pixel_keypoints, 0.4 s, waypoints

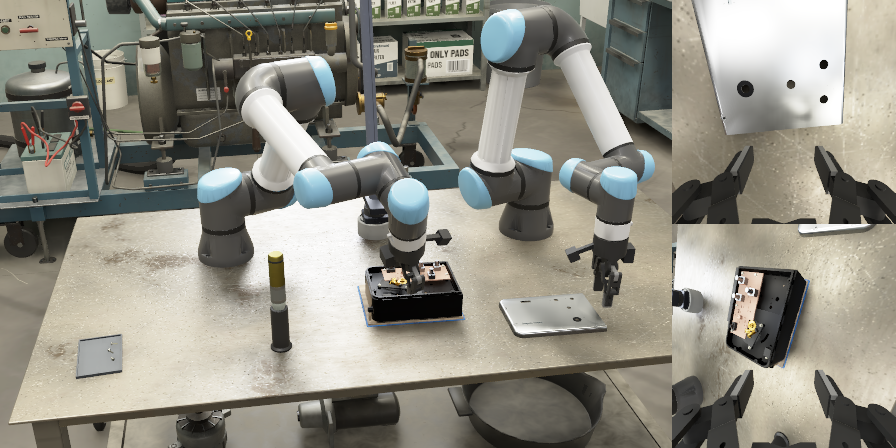R 148 107 1812, 4 55 83, 35 77 -53, 66. L 614 156 1951, 1 90 44, -1 -44 90, 66. Camera 1045, -3 -90 -43

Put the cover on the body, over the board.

R612518526600556519614598511 L770533505758589504771617504
